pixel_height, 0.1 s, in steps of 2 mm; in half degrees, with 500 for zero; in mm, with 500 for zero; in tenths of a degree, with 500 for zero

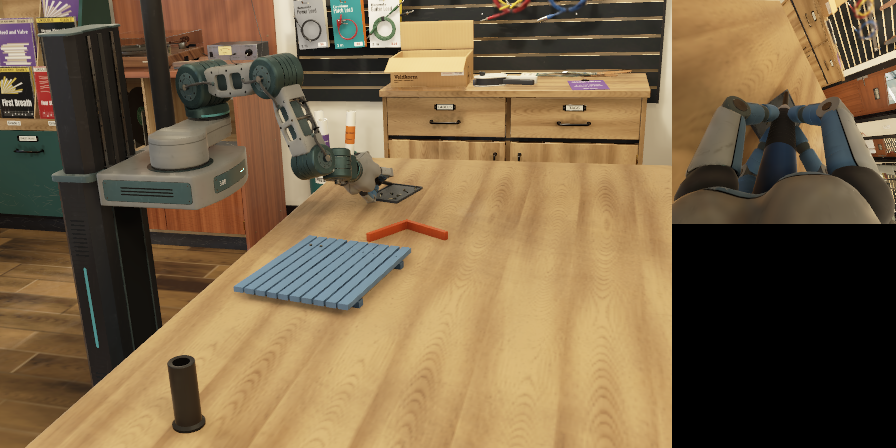R 68 581 2052, 35 39 85, 93 -23 -28, 24, tips 0 -22 155, 20 0 155, 0 21 155, -22 0 155. Base. Camera 1400, -2 32 95, 100 5 0

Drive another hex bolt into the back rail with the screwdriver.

R372179409489489476485t499517491i472502482m494466478r535502476 B500500500
